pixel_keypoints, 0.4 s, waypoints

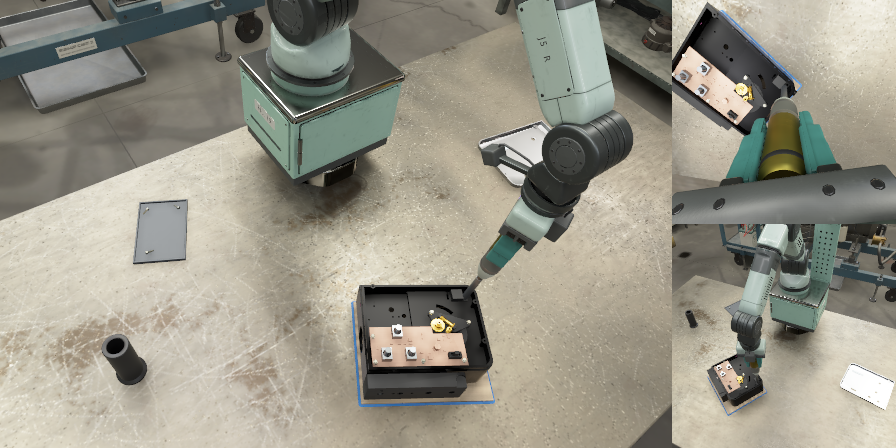R 253 36 756, -15 56 81, 56 -62 54, 33. Camera 829, 8 -60 -80

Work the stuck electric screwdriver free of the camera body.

R706462500663541511668526488
